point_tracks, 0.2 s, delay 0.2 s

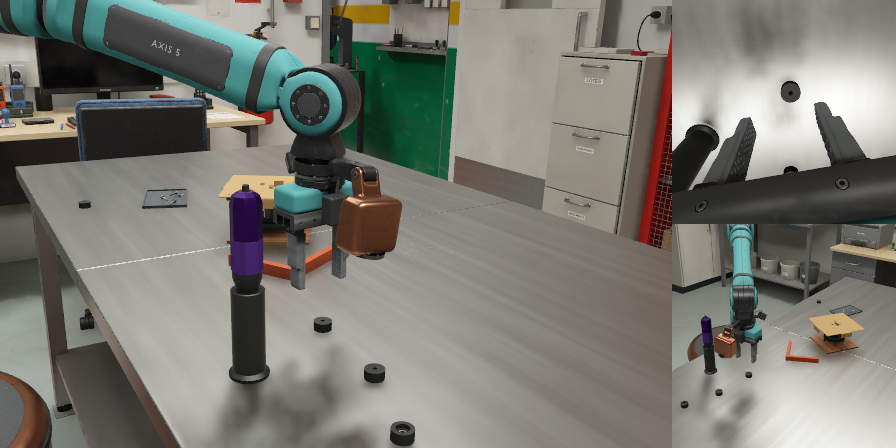R -22 64 866, -2 96 30, 79 -17 60, 56. Base. Camera 398, 2 -96 -29
0: (319.0, 182.9, 0.831)
1: (294.0, 278.5, 0.844)
2: (340.6, 266.2, 0.889)
base: (0.000, 0.000, 0.000)

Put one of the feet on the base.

0: (323.4, 207.2, 0.841)
1: (298.9, 301.6, 0.853)
2: (344.3, 288.2, 0.899)
